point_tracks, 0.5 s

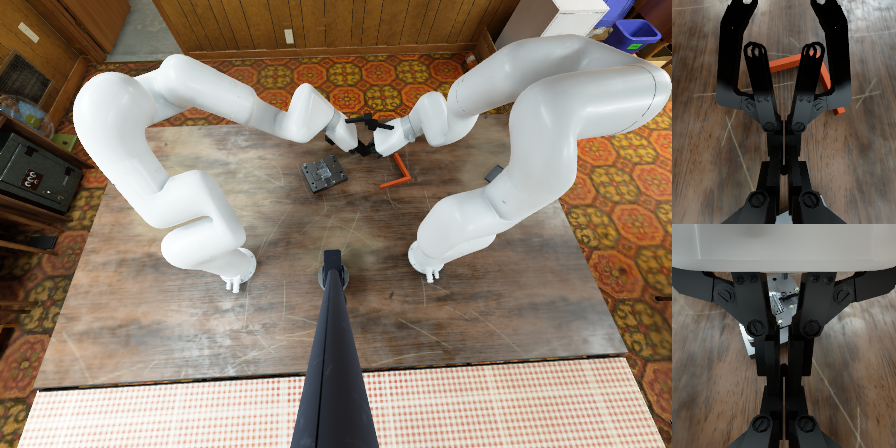R 113 -269 823, -76 27 59, -5 -93 36, 2. L 81 -276 799, 64 25 73, 5 93 -36, 6. Camera 782, 0 -36 -93
0: (396.1, 133.3, 0.752)
1: (366.2, 152.2, 0.819)
2: (365.6, 147.4, 0.827)
10: (336.3, 126.7, 0.712)
11: (358.0, 148.5, 0.794)
12: (357.3, 142.6, 0.804)

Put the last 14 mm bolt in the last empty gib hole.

0: (397.6, 132.9, 0.750)
1: (367.7, 153.5, 0.813)
2: (366.7, 145.4, 0.827)
10: (335.3, 126.1, 0.710)
11: (357.1, 147.4, 0.794)
12: (356.6, 142.8, 0.801)
